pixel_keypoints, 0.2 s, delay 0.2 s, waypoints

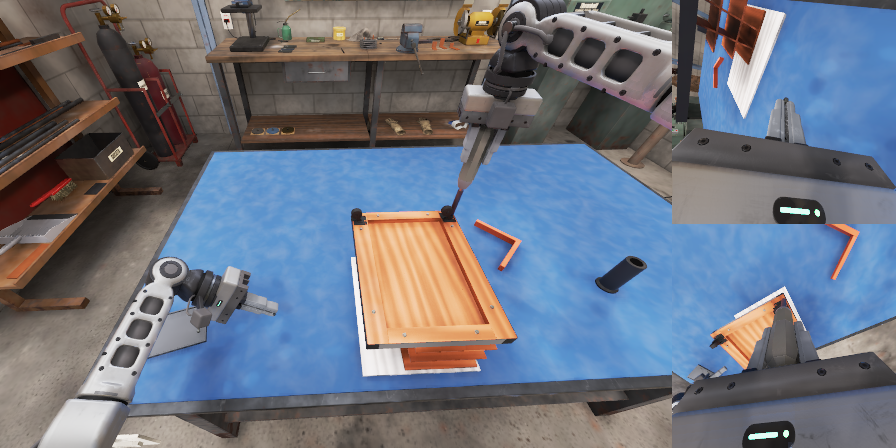R 274 -134 523, 1 70 72, 98 15 -16, 29. L -140 183 575, 82 40 40, -55 75 38, 2. Base. Head 0 45. Camera 1364, 0 -71 -71

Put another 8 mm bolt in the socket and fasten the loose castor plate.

R663308514631401506642403515 L395605520450632486454613507 B500500500 E500500
